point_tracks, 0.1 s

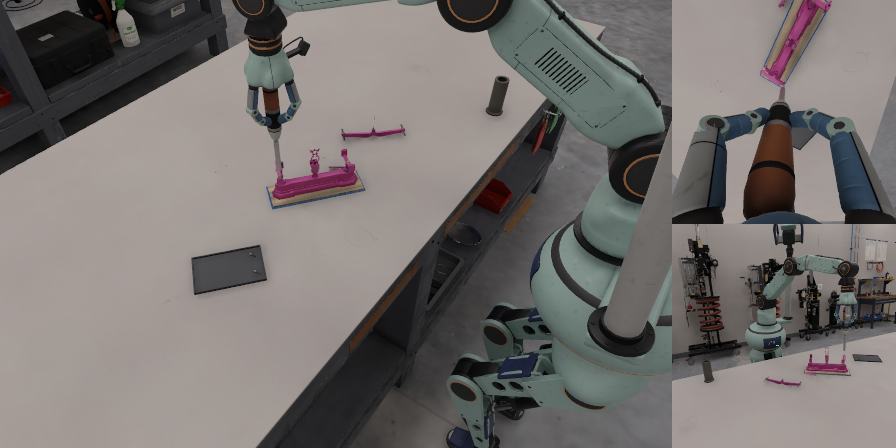R -125 -214 1013, 0 67 74, 27 72 -64, 22, tips 0 -26 145, 14 6 143, -14 7 143. Base. Camera 836, -1 -69 -73
0: (266.7, 62.0, 0.924)
1: (270.8, 110.2, 1.026)
2: (274.8, 122.3, 0.999)
3: (0.000, -0.026, 0.145)
4: (0.014, 0.006, 0.143)
5: (-0.014, 0.007, 0.143)
base: (0.000, 0.000, 0.000)

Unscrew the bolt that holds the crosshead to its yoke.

0: (266.6, 60.3, 0.921)
1: (272.7, 110.7, 1.019)
2: (272.3, 118.9, 1.001)
3: (0.001, 0.004, 0.128)
4: (-0.009, -0.013, 0.124)
5: (0.007, -0.011, 0.125)
